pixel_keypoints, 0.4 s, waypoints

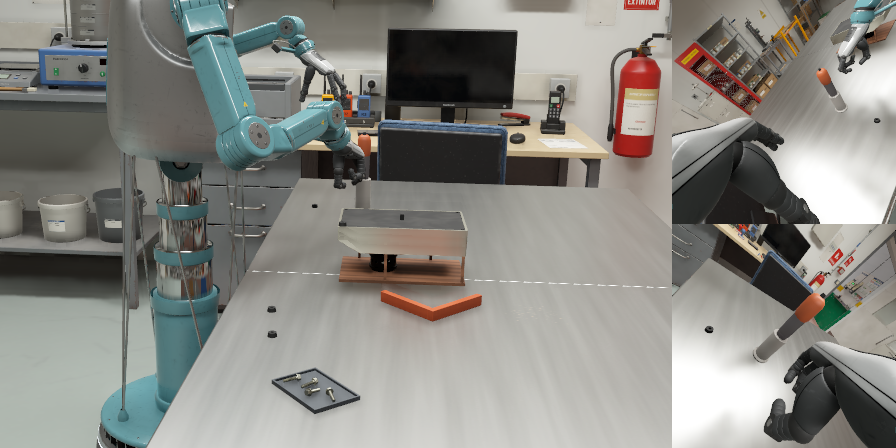R 33 -87 2116, 2 96 29, 64 -23 73, 15, tips 17 25 107, 17 68 108, 7 43 74. L -43 -353 2462, -1 96 27, -91 -12 40, 96, tips 15 12 123, 21 -106 124, 4 -106 125. Base. Camera 1323, 2 -96 -26

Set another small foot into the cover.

R489373559488444559490439559t500500500i500500500m500500499 L484250500 B500500500
